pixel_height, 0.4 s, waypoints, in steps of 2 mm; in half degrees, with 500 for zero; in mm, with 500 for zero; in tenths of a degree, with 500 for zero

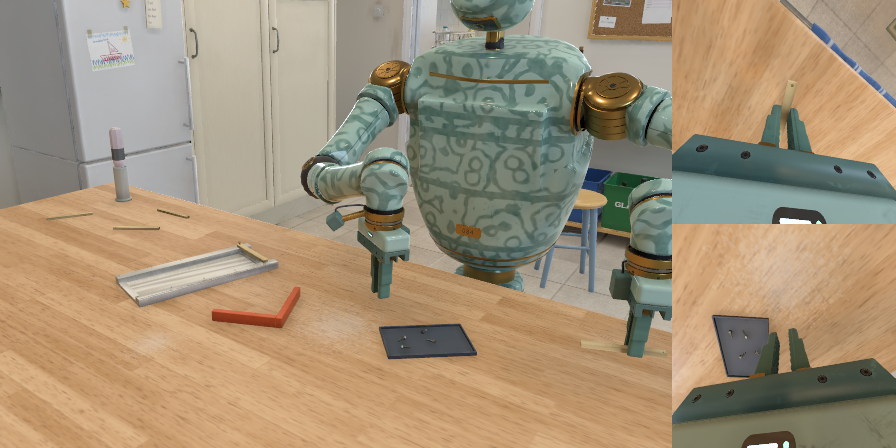R 82 457 946, 0 100 2, -38 -2 93, 15. L 447 459 762, 0 100 0, -25 0 -97, 11. Base. Camera 1286, 0 33 94, 100 -1 0

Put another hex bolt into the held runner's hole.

R407310404499472499503 L633344414500500500489
